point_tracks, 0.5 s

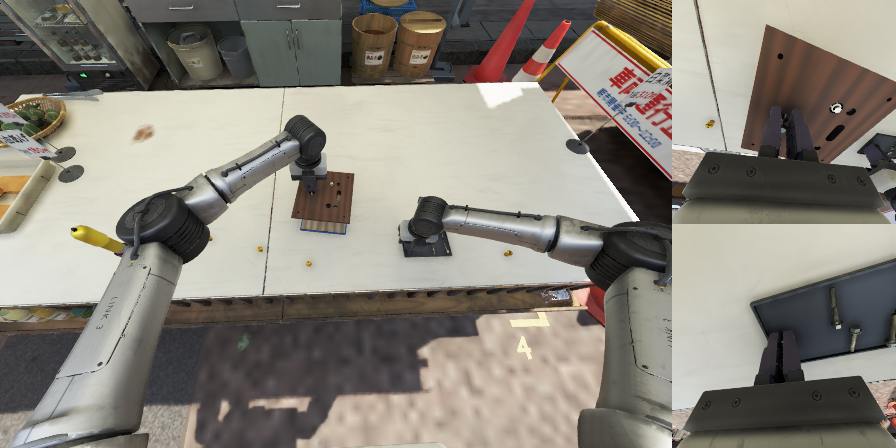R 229 60 701, 0 46 89, 100 7 -3, 4. L -74 -118 663, -2 46 89, 100 -3 4, 11. Base. Head -2 63. Camera 670, 0 -45 -89
0: (421.5, 224.7, 0.594)
1: (404.4, 241.8, 0.701)
2: (412.1, 242.3, 0.701)
10: (306.3, 153.4, 0.556)
11: (315.2, 183.0, 0.664)
12: (304.7, 183.3, 0.662)
base: (0.000, 0.000, 0.000)
head: (-0.042, 1.099)

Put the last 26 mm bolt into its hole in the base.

0: (421.4, 225.0, 0.595)
1: (404.5, 242.0, 0.702)
2: (412.2, 242.5, 0.701)
10: (307.3, 156.9, 0.567)
11: (315.3, 185.5, 0.674)
12: (306.2, 185.7, 0.673)
